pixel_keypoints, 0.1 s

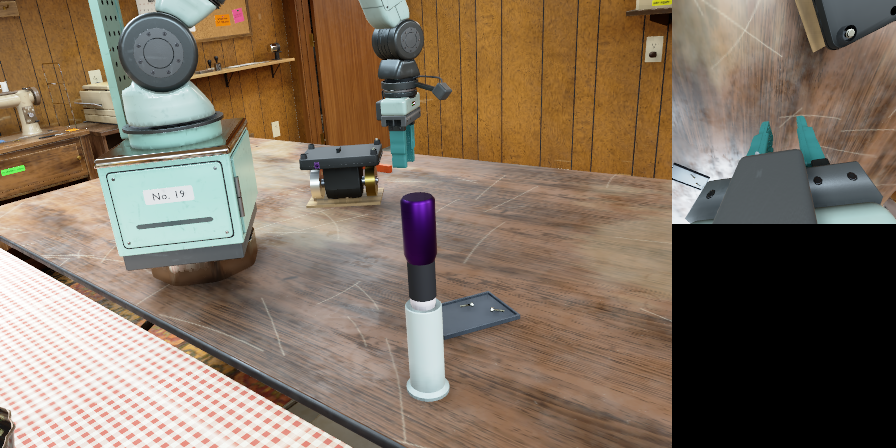R 134 -130 1119, 9 93 35, 41 -36 84, 36. Camera 408, -10 -93 -35

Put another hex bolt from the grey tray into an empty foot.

R568321460569422458577410460
